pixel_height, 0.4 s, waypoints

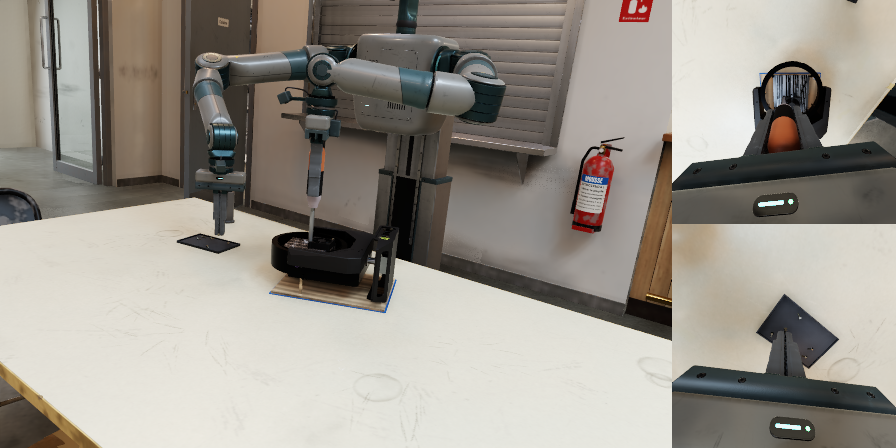R -289 431 1449, 0 100 0, -100 0 -3, 2. L -28 242 1197, -1 100 0, 8 0 100, 35. Base. Camera 475, 2 26 97, 100 -8 0

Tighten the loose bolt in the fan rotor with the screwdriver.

R219230043500500500498 L314191226500500500490 B500500500
